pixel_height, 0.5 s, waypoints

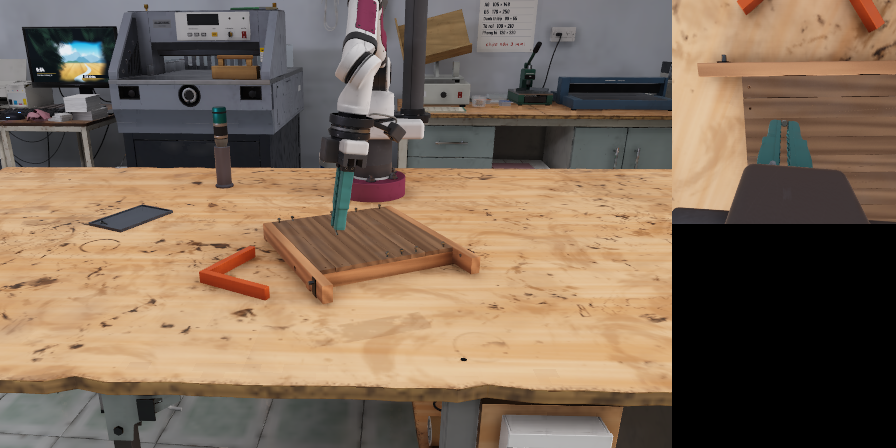R 2 295 865, -13 99 -5, -29 1 96, 6. Camera 384, 0 33 94, 100 1 0

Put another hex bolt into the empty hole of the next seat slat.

R348240071489500534499
